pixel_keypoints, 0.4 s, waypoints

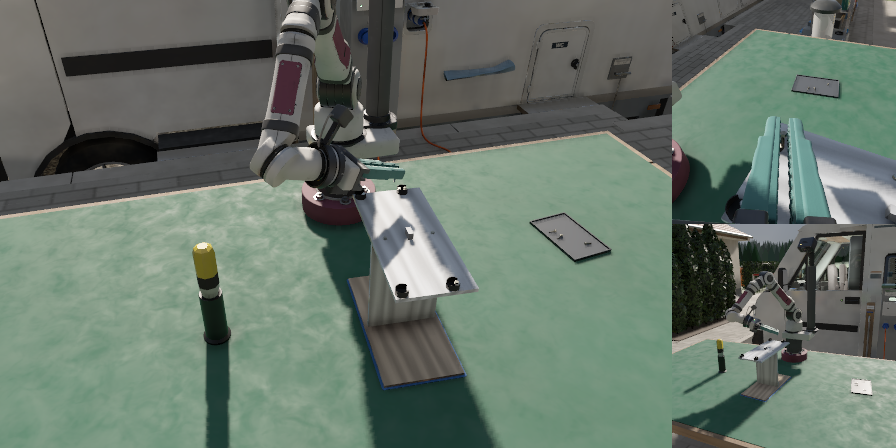R 98 -89 971, 76 -1 65, 55 55 -63, 6. Camera 745, 0 -81 -58

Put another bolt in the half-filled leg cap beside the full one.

R453411562521416507523426508
